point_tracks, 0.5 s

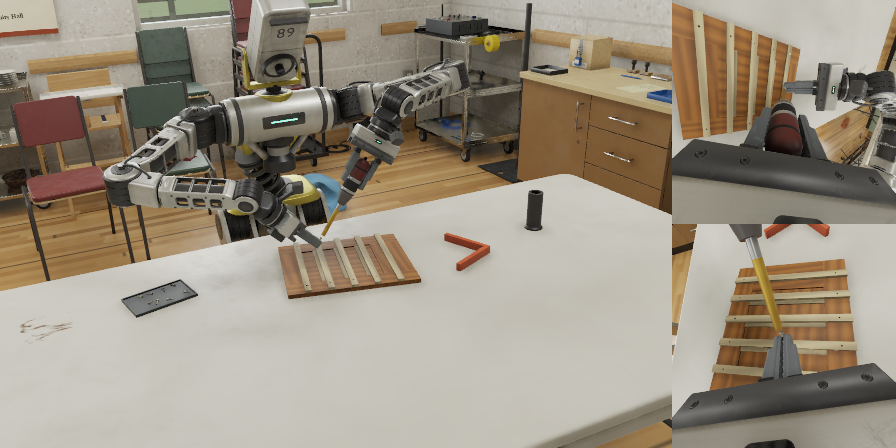R -50 42 1562, 69 50 52, 39 34 -85, 2. L 42 -103 1546, -48 87 13, -86 -44 -26, 36. Base. Camera 734, -5 -92 -39
0: (276.6, 215.0, 1.500)
1: (312.3, 238.9, 1.571)
2: (315.6, 242.2, 1.553)
10: (377.8, 134.4, 1.531)
11: (342.6, 173.9, 1.539)
12: (362.9, 184.8, 1.554)
base: (0.000, 0.000, 0.000)

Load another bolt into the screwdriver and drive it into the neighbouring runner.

0: (277.8, 212.5, 1.502)
1: (313.5, 236.6, 1.573)
2: (316.6, 239.6, 1.555)
10: (377.9, 134.1, 1.531)
11: (349.2, 177.0, 1.544)
12: (356.4, 180.9, 1.549)
